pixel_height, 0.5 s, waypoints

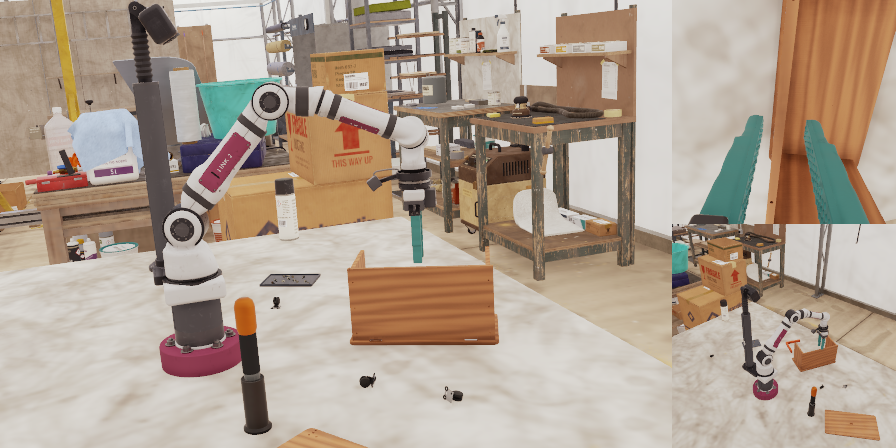R 134 416 1476, 0 100 -1, 17 1 98, 33. Camera 608, -2 22 97, 100 8 0

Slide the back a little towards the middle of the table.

R418285124
